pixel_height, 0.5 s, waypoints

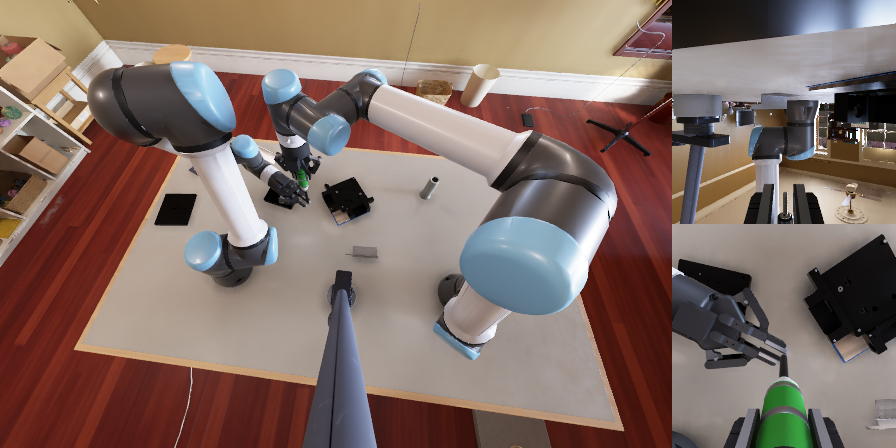R -107 567 435, 0 100 1, 99 0 -13, 31. L -127 753 449, 79 14 -59, 60 0 80, 12. Camera 842, 0 91 42, 100 0 0

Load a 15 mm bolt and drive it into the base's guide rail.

R299169296500500500469 L302200089
